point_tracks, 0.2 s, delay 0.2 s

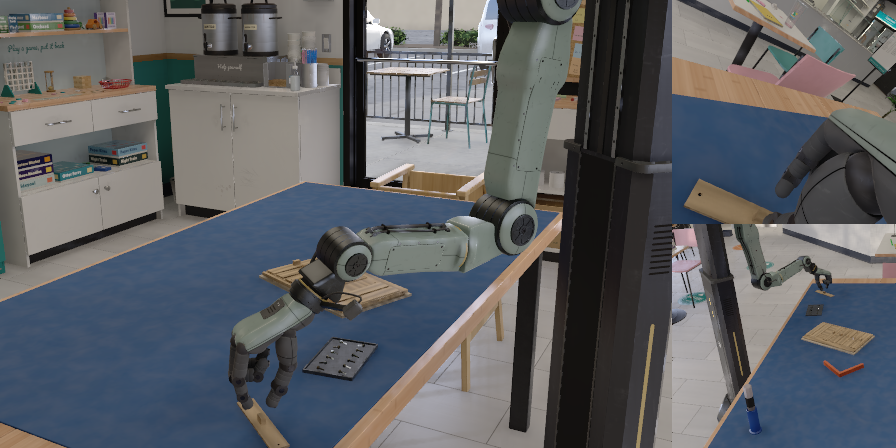R -119 272 1176, -9 97 23, -95 -2 -30, 8, tips 19 37 149, 21 76 150, 8 53 90, -13 48 79. Base. Camera 637, -1 -96 -28
0: (264.1, 324.8, 1.148)
1: (267.8, 396.0, 1.180)
2: (250.1, 397.0, 1.172)
3: (0.019, 0.037, 0.149)
4: (0.021, 0.076, 0.150)
5: (0.008, 0.053, 0.090)
6: (-0.013, 0.048, 0.079)
base: (0.000, 0.000, 0.000)

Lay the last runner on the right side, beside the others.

0: (265.3, 337.7, 1.155)
1: (269.1, 408.2, 1.187)
2: (251.4, 409.3, 1.178)
4: (0.020, 0.076, 0.150)
